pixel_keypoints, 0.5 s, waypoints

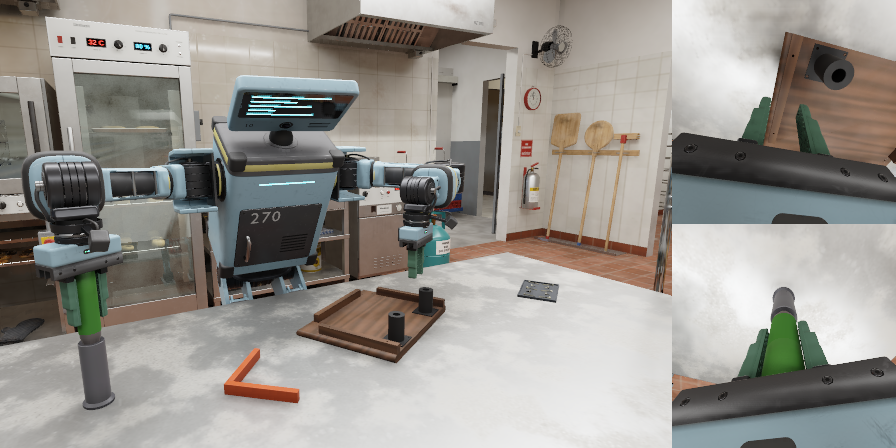R -401 144 681, 1 98 18, -46 17 -87, 34. L 205 121 1081, 1 98 18, -53 16 -83, 32. Base. Camera 421, -1 -98 -19

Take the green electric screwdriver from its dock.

R240493489262597484236609496 L579501500574573500582565500 B500500500
